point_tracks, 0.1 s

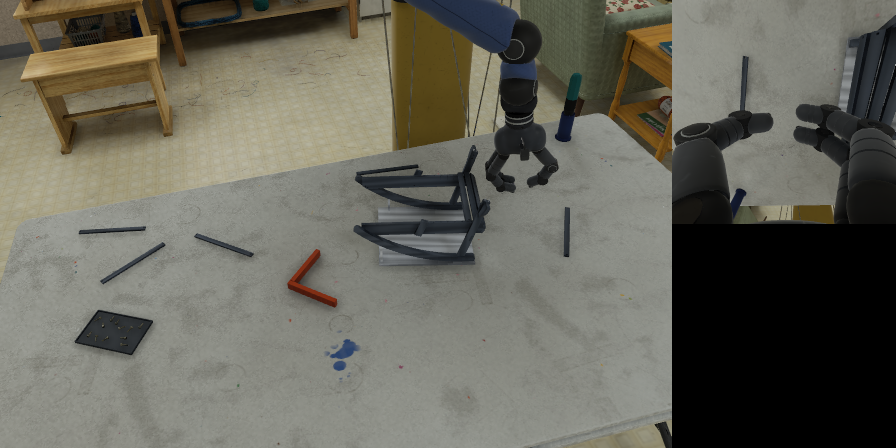R 443 -91 1390, 22 75 63, -96 7 26, 25, tips 0 -24 159, 15 23 160, -15 23 160. Base. Camera 1038, -7 -75 -66
0: (519.0, 143.0, 1.315)
1: (530.0, 184.0, 1.384)
2: (510.4, 185.6, 1.396)
3: (0.000, -0.024, 0.159)
4: (0.015, 0.023, 0.160)
5: (-0.015, 0.023, 0.160)
base: (0.000, 0.000, 0.000)

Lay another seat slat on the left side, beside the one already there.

0: (539.4, 146.8, 1.320)
1: (547.6, 188.5, 1.390)
2: (527.5, 189.1, 1.401)
3: (0.000, -0.025, 0.159)
4: (0.015, 0.024, 0.160)
5: (-0.015, 0.024, 0.160)
